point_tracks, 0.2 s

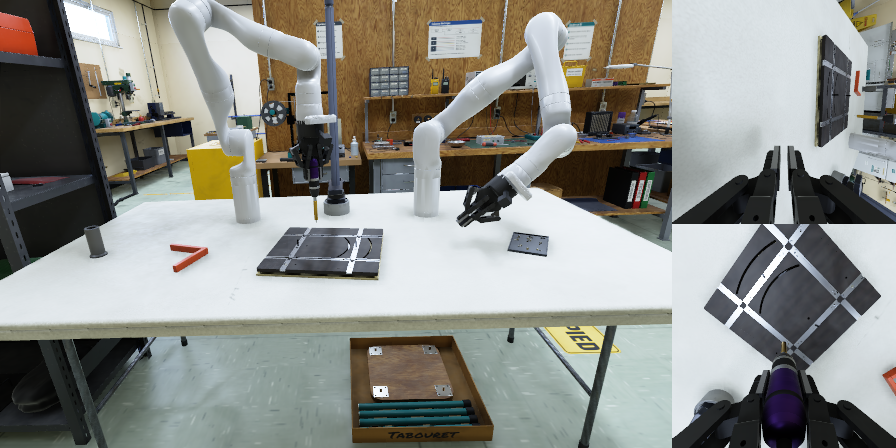R -66 -151 1081, 4 94 33, -85 21 -49, 31. L 367 -16 1048, -72 65 23, -69 -71 -13, 8. Camera 430, -4 -94 -33
0: (309.6, 128.8, 1.042)
1: (319.8, 169.9, 1.094)
2: (304.5, 172.3, 1.069)
10: (499.9, 188.7, 1.020)
11: (461.7, 213.9, 1.046)
12: (468.0, 220.9, 1.049)

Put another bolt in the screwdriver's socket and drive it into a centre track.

0: (297.8, 130.3, 1.051)
1: (306.9, 171.2, 1.101)
2: (294.4, 173.1, 1.081)
10: (504.5, 186.0, 1.014)
11: (468.4, 214.5, 1.040)
12: (474.9, 220.4, 1.050)
